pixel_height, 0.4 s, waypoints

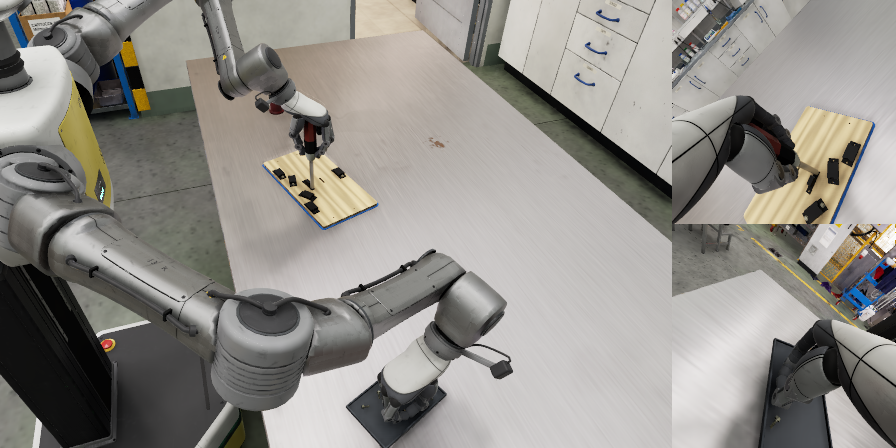R 116 789 395, 2 100 -3, -91 1 -41, 0, tips 19 44 122, 20 56 122, 7 48 70, -11 46 62. L -59 669 997, -4 100 2, -100 -4 -4, 19, tips 15 -30 134, 26 -65 134, 8 -65 134, -11 -47 60. Base. Camera 794, 0 67 74, 100 0 0

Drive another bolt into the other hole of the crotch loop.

R405414004500500500501t500504498i500497499m500500500r500500500 L310142147500500500485t493470489i497514494m499511495r500500500
